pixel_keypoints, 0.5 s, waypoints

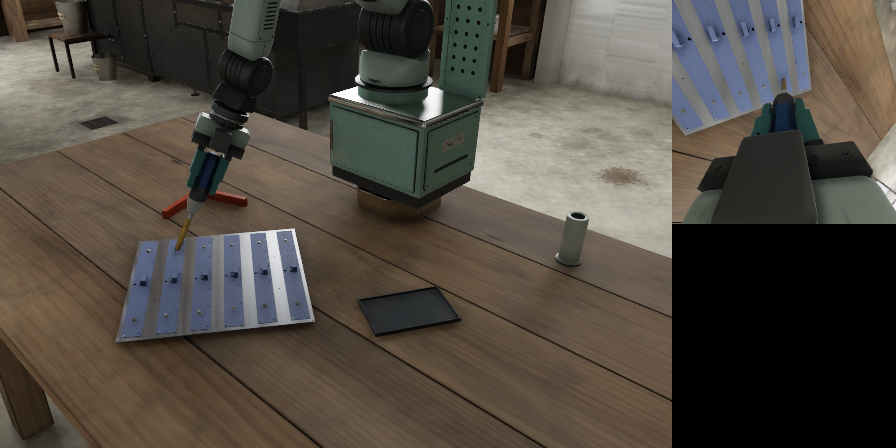R -249 -76 1110, -40 88 25, -89 -31 -32, 31. Camera 609, 0 -88 -48

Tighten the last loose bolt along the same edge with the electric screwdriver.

R373344464361436474349431483
